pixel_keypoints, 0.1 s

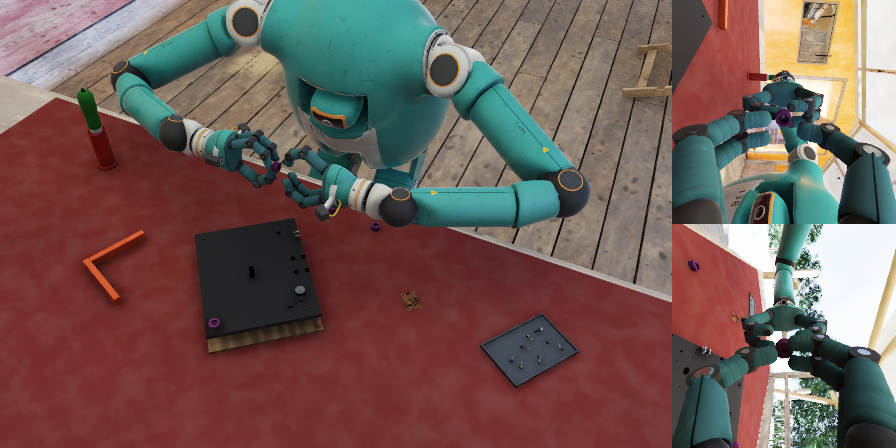R -116 -110 1143, 90 32 -31, 1 -71 -70, 9, tips 0 -15 130, 12 12 131, -12 11 131. L -97 -103 1136, -90 -32 31, 0 -71 -71, 25, tips 0 21 130, 12 -20 130, -12 -21 131. Base. Camera 918, 1 -71 -70

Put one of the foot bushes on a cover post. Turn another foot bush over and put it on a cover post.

R387388500440419497439408503t500503499i500497499m500499499 L503444501446404503447428500t500500500i500500500m500500500 B500500500
